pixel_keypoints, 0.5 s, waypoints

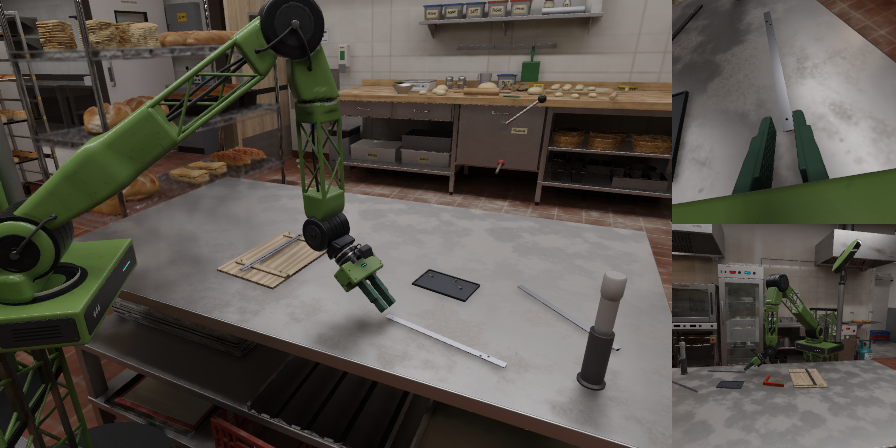R 124 195 1035, 61 75 -25, -65 30 -69, 21. Base. Camera 601, -3 -93 -38

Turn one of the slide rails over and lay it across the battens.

R523577503 B500500500
